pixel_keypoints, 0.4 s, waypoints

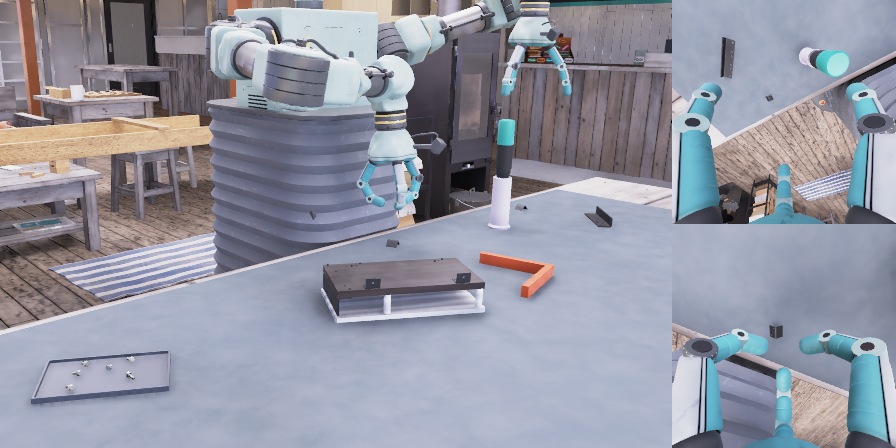R 114 -34 1287, 7 97 23, -78 20 -59, 39, tips 0 -28 133, 24 14 133, -24 13 133. L 419 -297 1460, -2 96 27, -74 17 -65, 142, tips 0 82 147, 71 -41 147, -71 -41 147. Base. Camera 389, 1 -96 -26

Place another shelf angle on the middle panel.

R551422525566506525542516523t500500500i500500500m500500500 L694212500668299500708295500 B500500500
